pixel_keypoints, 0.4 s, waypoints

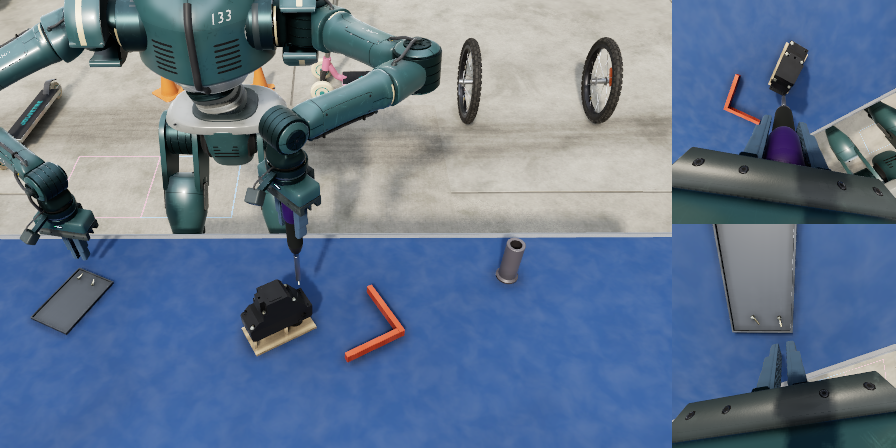R -557 63 1314, 1 70 72, -98 -13 15, 9. L -78 0 1077, 1 70 72, -68 -52 52, 35. Base. Camera 1035, -1 -69 -72

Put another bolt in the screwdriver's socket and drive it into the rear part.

R227483500253543500239540500 L450424501452495492459504509
